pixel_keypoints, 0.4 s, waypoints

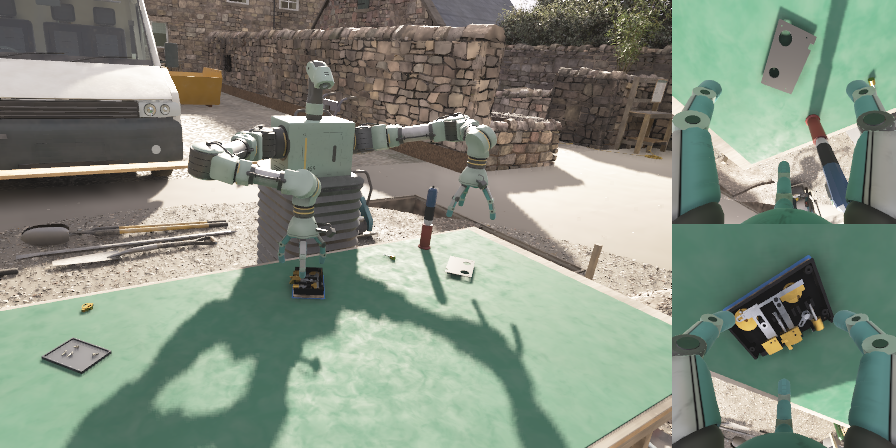R -100 117 1312, -5 95 31, -82 14 -55, 121, tips 0 -68 147, 59 34 147, -59 34 147. L 443 -46 1490, -7 93 36, -86 12 -49, 142, tips 0 82 147, 71 -41 147, -71 -41 147. Base. Camera 650, 7 -93 -35

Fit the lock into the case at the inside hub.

R497481537509540507473535556t500510500i483491500m516491499 L636427500 B500500500
